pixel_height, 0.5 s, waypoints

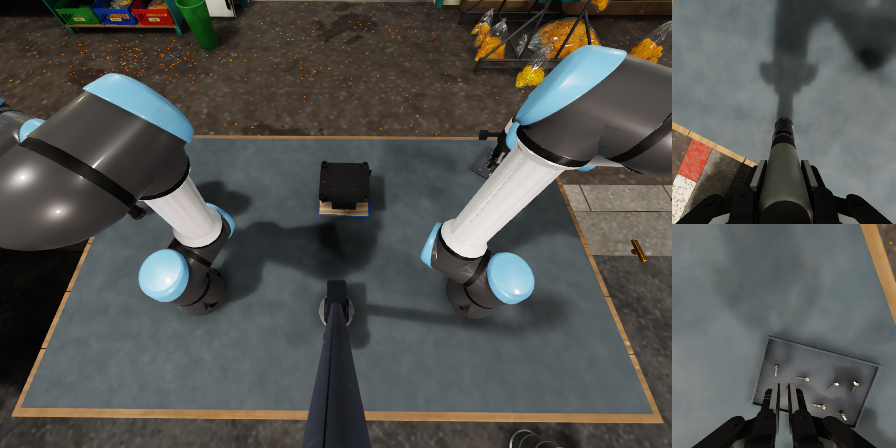R 581 788 628, 0 100 0, 45 0 89, 9. L -709 651 435, -1 100 2, 46 2 -89, 36. Camera 842, 0 90 43, 100 0 0

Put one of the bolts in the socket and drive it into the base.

R489163051500512501501 L094184190499500500490
